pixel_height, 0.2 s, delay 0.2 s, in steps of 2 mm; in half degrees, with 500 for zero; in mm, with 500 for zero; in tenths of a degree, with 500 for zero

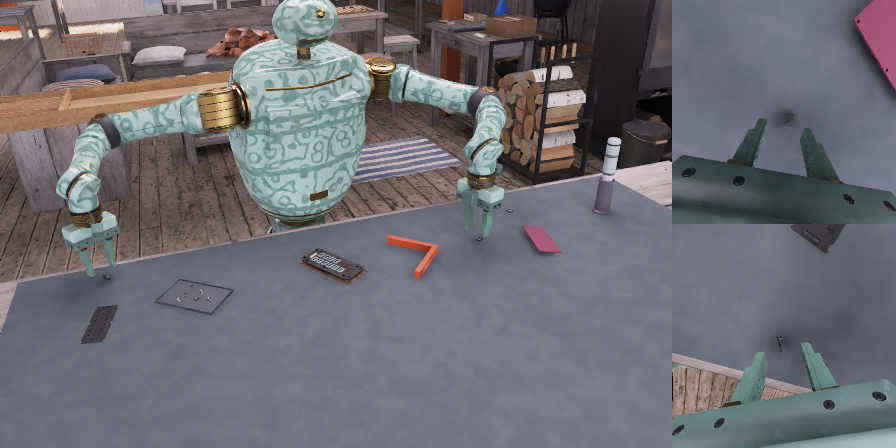R -595 707 1171, 0 100 0, -67 0 -75, 44. L 323 707 1284, 0 100 0, 59 0 -81, 44. Base. Camera 1503, -2 47 88, 100 5 0

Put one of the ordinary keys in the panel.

R100265398 L477228396500501500488 B500500500
